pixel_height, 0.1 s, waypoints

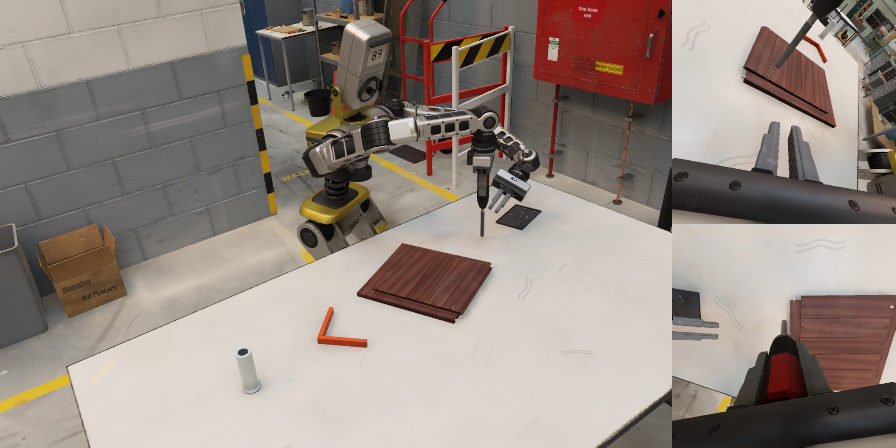R 346 735 1448, 0 100 0, -34 0 -94, 32. L 415 870 1578, -66 45 -60, -75 -39 53, 12. Base. Camera 982, -5 49 87, 99 11 0

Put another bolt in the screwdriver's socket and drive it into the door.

R483204220499500500468 L500206100544478501500 B499500500
